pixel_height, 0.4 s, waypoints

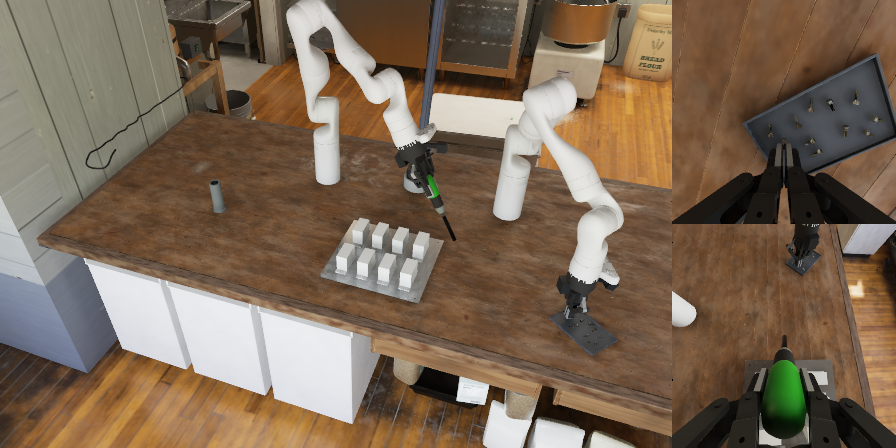R 237 908 1299, 42 87 -26, -40 -8 -91, 34. L 607 1157 1050, 0 100 0, 2 0 -100, 2. Camera 1190, -2 62 78, 100 3 0

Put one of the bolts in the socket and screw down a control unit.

R429185283500500500490 L559295068502528506498
